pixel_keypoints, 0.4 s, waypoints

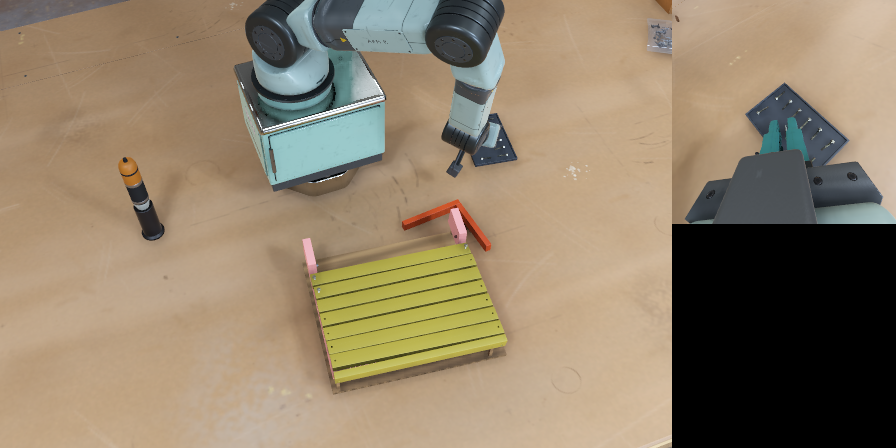R 323 -207 1643, 32 -12 94, 92 28 -28, 12. Camera 1219, -5 -62 -78

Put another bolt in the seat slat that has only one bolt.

R634377511636369510650374510
